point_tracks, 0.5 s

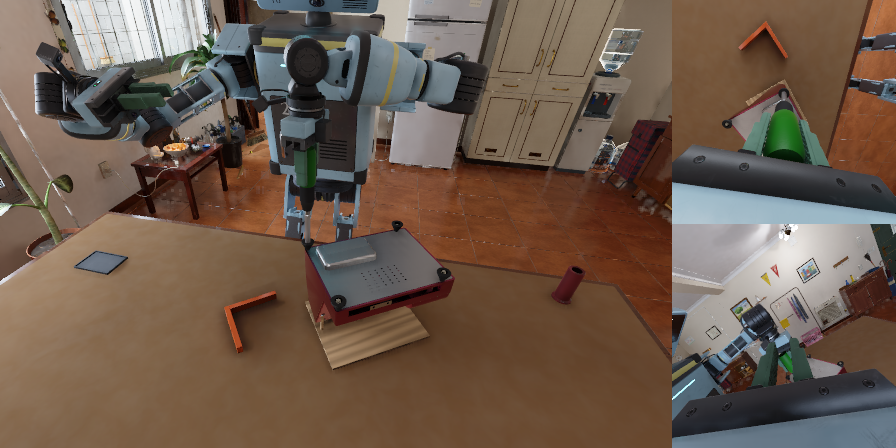R -292 -214 539, 97 6 -21, -18 79 -59, 18. L -58 -98 654, -4 84 54, 36 -50 79, 38. Base. Camera 649, 3 -83 -55
0: (99.9, 96.0, 0.565)
1: (164.8, 87.9, 0.551)
2: (153.4, 100.7, 0.528)
10: (305.3, 113.2, 0.588)
11: (312.0, 169.0, 0.676)
12: (299.8, 179.8, 0.631)
base: (0.000, 0.000, 0.000)

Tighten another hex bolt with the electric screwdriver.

0: (99.8, 95.9, 0.565)
1: (164.7, 87.8, 0.550)
2: (153.3, 100.6, 0.528)
10: (305.6, 116.2, 0.591)
11: (308.4, 174.7, 0.664)
12: (304.1, 178.5, 0.648)
